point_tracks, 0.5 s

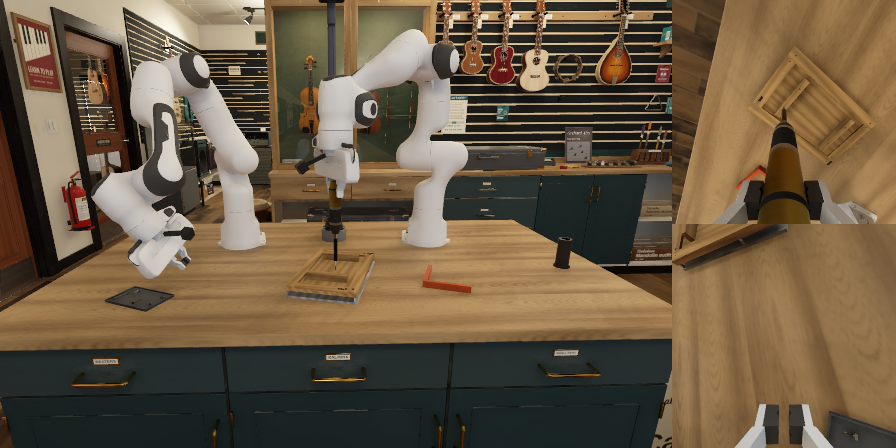R -418 104 1042, 55 72 42, -20 60 -78, 7. L -1 -86 998, 0 97 26, -42 -23 88, 31. Camera 463, -1 -97 -26
0: (149.5, 229.6, 0.991)
1: (185.0, 257.6, 1.052)
2: (180.0, 264.3, 1.031)
10: (334.6, 143.5, 0.968)
11: (330.5, 188.6, 1.021)
12: (338.7, 191.7, 0.976)

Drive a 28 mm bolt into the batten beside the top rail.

0: (137.2, 229.2, 0.976)
1: (155.9, 268.0, 1.030)
2: (157.5, 270.9, 1.006)
10: (334.4, 142.8, 0.967)
11: (332.7, 188.8, 1.006)
12: (335.9, 190.0, 0.989)
